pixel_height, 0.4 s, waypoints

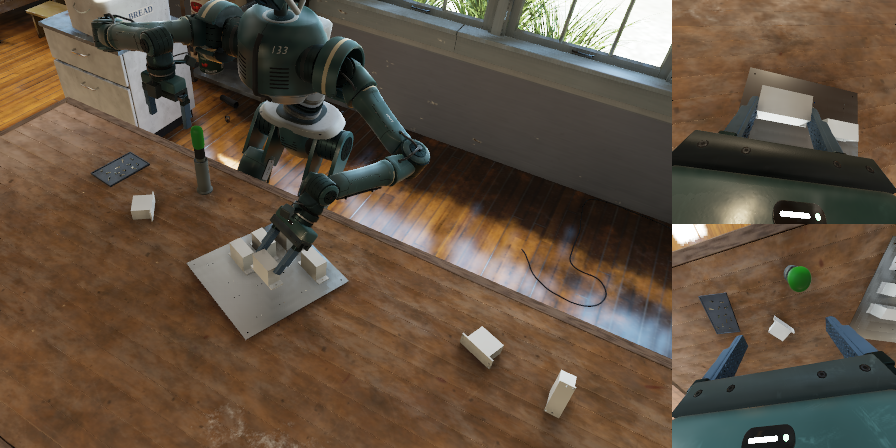R -397 818 1265, 0 100 0, 86 0 -51, 110. L -103 966 898, -56 71 -44, -62 0 79, 66. Base. Camera 1091, 4 68 73, 100 -5 0

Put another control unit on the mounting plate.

R169115273 L272269091500500500490 B500500500
